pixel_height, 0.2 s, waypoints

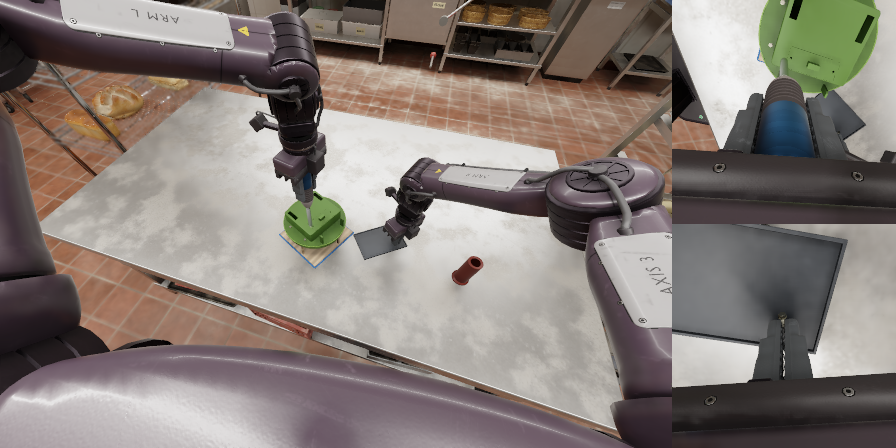R 190 674 403, -3 100 0, 84 3 54, 2. L -67 418 384, 0 100 0, 52 0 86, 34. Base. Head 10 55. Camera 695, 0 82 57, 100 0 0

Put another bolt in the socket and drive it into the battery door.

R389239041506487520498 L305189278500500500466 B500500500 E499500
